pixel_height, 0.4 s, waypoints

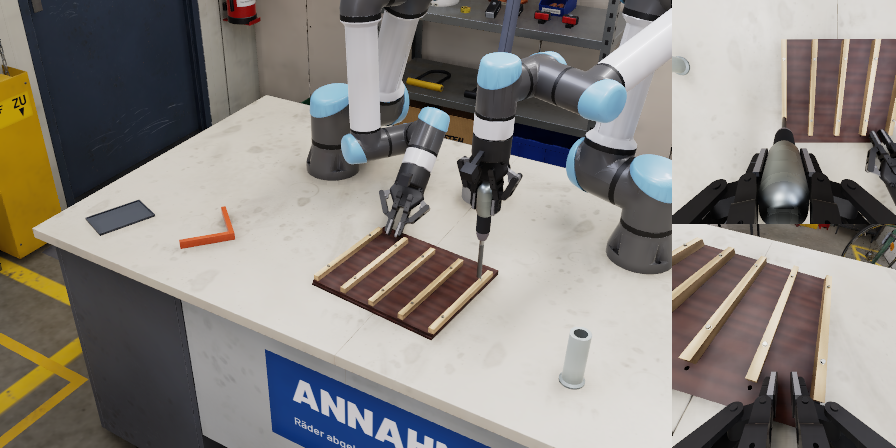R 122 988 1543, -36 72 -59, -91 -14 39, 14. L 286 796 1333, -1 100 -1, -78 0 62, 35. Camera 1026, -1 54 84, 100 2 0

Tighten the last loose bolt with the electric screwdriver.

R394226036501500500501 L487200226500500500491
